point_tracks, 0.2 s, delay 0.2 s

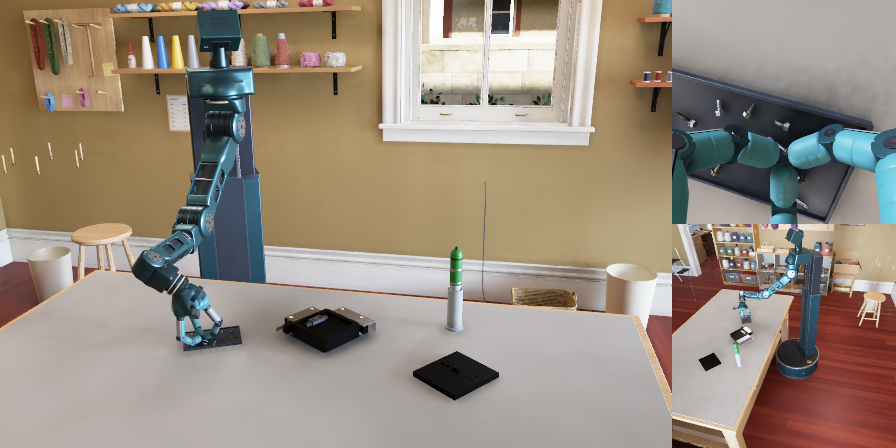R -347 303 1646, 23 91 36, -97 17 18, 9, tips 0 -13 135, 11 6 134, -11 6 134. Base. Camera 1548, -3 -95 -30
0: (187.6, 299.4, 1.603)
1: (207.0, 338.3, 1.644)
2: (196.7, 339.8, 1.649)
3: (0.000, -0.013, 0.135)
4: (0.011, 0.006, 0.134)
5: (-0.011, 0.006, 0.134)
base: (0.000, 0.000, 0.000)

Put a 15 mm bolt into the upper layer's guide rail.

0: (187.7, 300.3, 1.604)
1: (206.4, 339.3, 1.645)
2: (197.5, 340.6, 1.649)
3: (0.000, -0.012, 0.136)
4: (0.010, 0.006, 0.136)
5: (-0.010, 0.006, 0.135)
